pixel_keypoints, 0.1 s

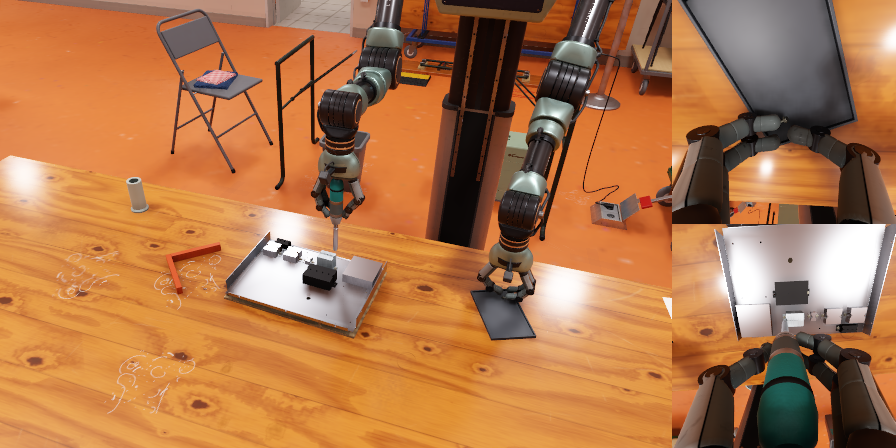R 4 -30 1181, -3 83 55, -93 -22 29, 19, tips 0 -18 144, 12 20 146, -12 15 145. L 380 160 1219, 6 80 59, -92 -19 34, 7, tips 0 12 129, 12 -12 130, -12 -11 130. Base. Camera 827, 2 -82 -57

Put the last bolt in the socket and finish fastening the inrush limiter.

R502404500506479501496477498t500523490i500476489m500485494 L672546502658604503673609501t500500500i500500500m500500500 B500500500
